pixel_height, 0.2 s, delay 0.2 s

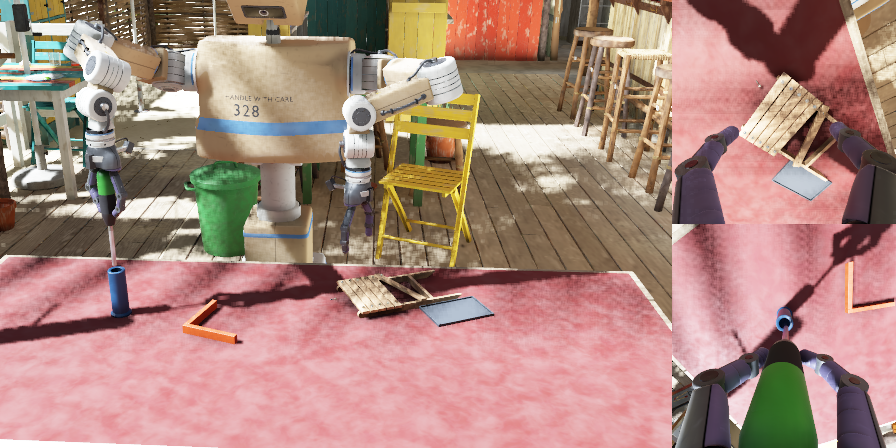R -501 566 1493, 0 100 0, 84 0 -55, 28, tips 0 -23 145, 0 22 145. L 55 676 1590, 0 100 0, 50 0 87, 100, tips 0 58 146, 0 -58 147. Base. Camera 828, 0 37 93, 100 0 0

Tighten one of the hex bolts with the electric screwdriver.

R107201279500500500485t500525489i500463481 L356238151500500500501t500500500i500500500 B500500500
